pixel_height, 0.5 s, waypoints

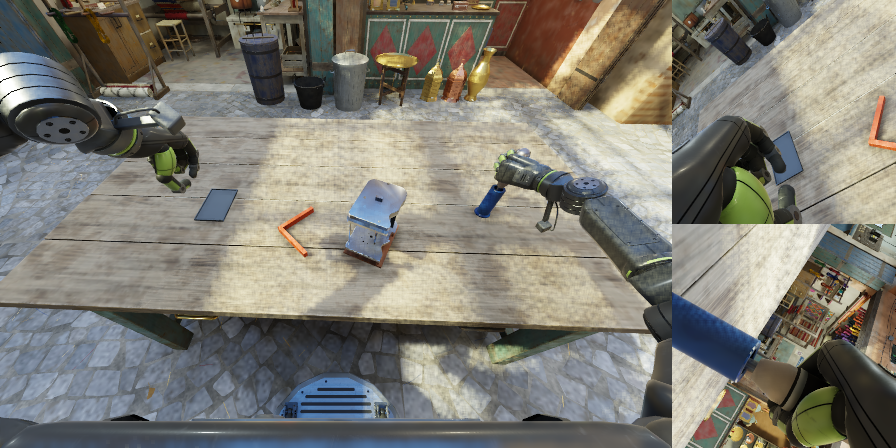R 498 428 581, 35 27 90, -94 7 34, 0, tips 16 42 123, 22 49 125, 6 43 122, -12 47 121, -27 46 108. L -279 300 354, 0 100 0, 0 0 -100, 5, tips 18 -33 107, 18 -61 108, 6 -44 74, -10 -40 66, -21 -39 60. Base. Head 0 50. Camera 582, 0 77 64, 100 0 0

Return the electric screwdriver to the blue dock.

R502168144500500500500t502523490i496477488m500497498l499499500 L190182282500500500501t500500500i500500500m500500500r500500500l500500500 B500500500
